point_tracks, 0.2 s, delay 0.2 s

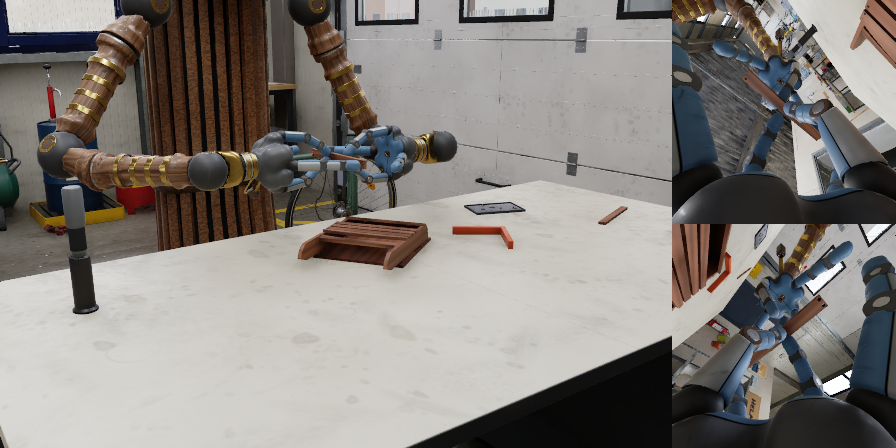R -28 -152 1597, 84 -15 53, -1 -96 -26, 0, tips 0 -9 179, 126 0 172, 0 9 179, -131 0 170. L 34 -151 1639, -83 16 -53, 1 96 27, 7, tips 0 13 179, 144 0 159, 0 -14 179, -146 0 158. Base. Camera 1266, -2 -96 -27
0: (276.3, 161.7, 1.534)
1: (322.8, 160.3, 1.600)
2: (322.7, 151.6, 1.595)
3: (0.000, -0.009, 0.179)
4: (0.126, 0.000, 0.172)
5: (0.000, 0.009, 0.179)
6: (-0.131, 0.000, 0.170)
10: (390.2, 152.6, 1.703)
11: (349.7, 163.7, 1.642)
12: (349.6, 152.3, 1.635)
13: (0.000, 0.013, 0.179)
14: (0.144, 0.000, 0.159)
15: (0.000, -0.014, 0.179)
16: (-0.146, 0.000, 0.158)
base: (0.000, 0.000, 0.000)

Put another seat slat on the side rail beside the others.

0: (276.5, 161.5, 1.534)
1: (323.0, 160.1, 1.600)
2: (322.9, 151.4, 1.595)
3: (0.000, -0.005, 0.177)
4: (0.127, 0.000, 0.171)
5: (0.000, 0.003, 0.175)
6: (-0.134, 0.000, 0.167)
10: (389.2, 152.1, 1.702)
11: (348.6, 163.2, 1.641)
12: (348.5, 151.8, 1.634)
14: (0.147, 0.000, 0.157)
15: (-0.001, -0.014, 0.179)
